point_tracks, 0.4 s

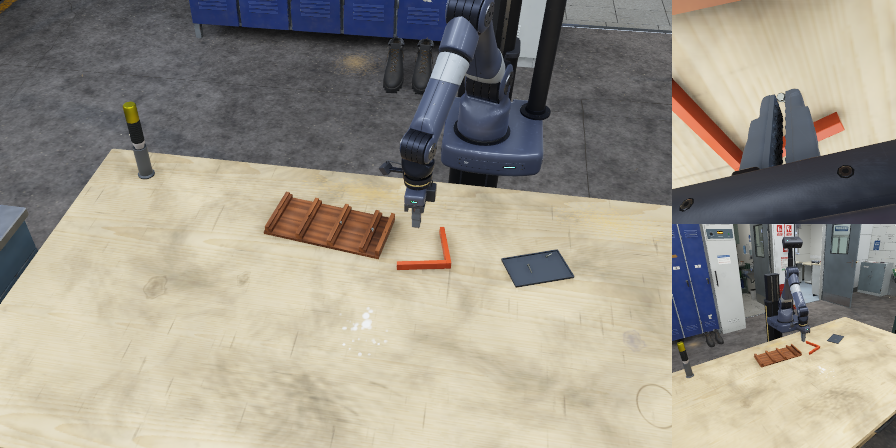R 200 -8 1782, 6 75 66, 22 -65 72, 6. Base. Camera 1256, -2 -74 -67
0: (416.4, 181.8, 1.703)
1: (414.8, 223.2, 1.772)
2: (416.2, 216.4, 1.791)
base: (0.000, 0.000, 0.000)

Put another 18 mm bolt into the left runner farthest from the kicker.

0: (385.4, 176.3, 1.718)
1: (374.8, 214.7, 1.793)
2: (376.5, 209.6, 1.808)
